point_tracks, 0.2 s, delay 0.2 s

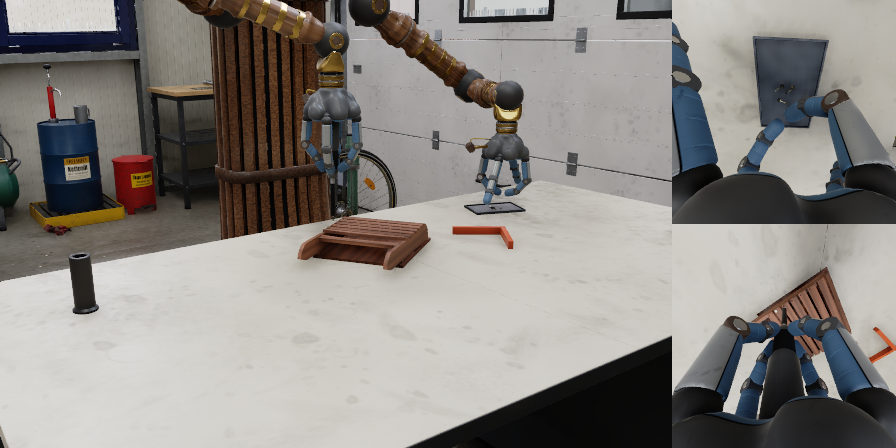R -8 -138 1650, 1 96 27, 98 4 -19, 23, tips 0 -22 178, 22 -1 178, 1 21 178, -20 0 179. L 479 -83 2017, 1 96 26, -86 -13 49, 8, tips 0 14 163, 144 0 159, 0 -14 163, -146 0 158. Base. Camera 1266, -2 -96 -27
0: (330.9, 112.6, 1.618)
1: (322.5, 163.8, 1.654)
2: (340.3, 164.3, 1.646)
3: (0.000, -0.022, 0.178)
4: (0.022, -0.001, 0.178)
5: (0.001, 0.021, 0.178)
6: (-0.020, 0.000, 0.179)
10: (504.3, 152.6, 1.986)
11: (497.2, 193.6, 2.024)
12: (506.8, 194.6, 2.011)
13: (0.000, 0.014, 0.163)
14: (0.144, 0.000, 0.159)
15: (0.000, -0.014, 0.163)
16: (-0.146, 0.000, 0.158)
base: (0.000, 0.000, 0.000)

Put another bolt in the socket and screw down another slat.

0: (330.8, 111.8, 1.619)
1: (325.4, 163.1, 1.653)
2: (337.2, 163.5, 1.648)
3: (-0.001, 0.009, 0.157)
4: (-0.021, 0.000, 0.145)
5: (0.001, -0.021, 0.146)
6: (0.023, 0.000, 0.144)
10: (503.6, 154.0, 1.987)
11: (496.7, 194.9, 2.026)
12: (506.3, 195.9, 2.012)
14: (0.146, 0.000, 0.158)
15: (0.000, -0.013, 0.163)
16: (-0.145, 0.000, 0.159)
